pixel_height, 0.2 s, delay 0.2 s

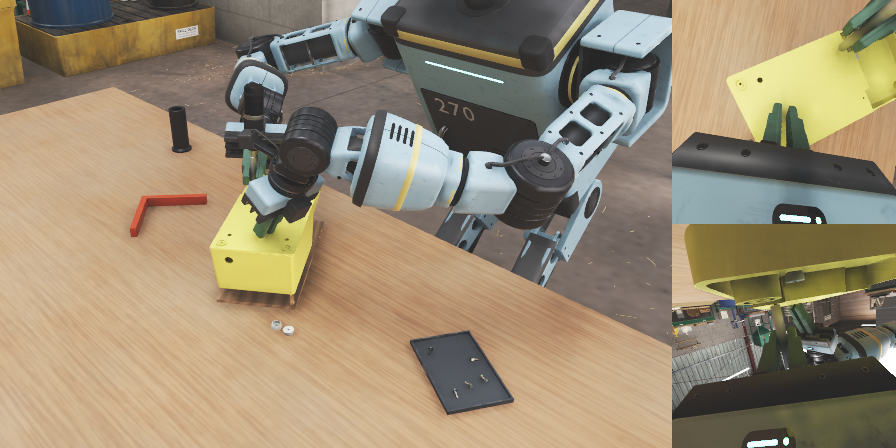R -142 502 1014, 2 27 -96, 100 5 3, 11. L -111 530 892, -36 86 36, 71 0 70, 8. Base. Camera 656, 0 51 86, 100 0 0

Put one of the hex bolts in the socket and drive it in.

R252176153501483499489 L264233115500500498501 B500500500
